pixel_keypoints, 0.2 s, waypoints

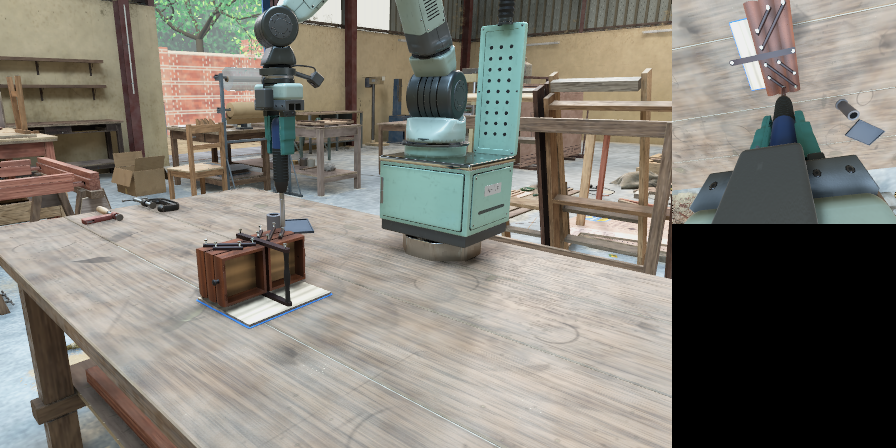R -111 -152 980, 1 97 25, -72 -17 68, 31. Camera 389, -1 -97 -26

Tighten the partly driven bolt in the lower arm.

R442293501447388511441386490
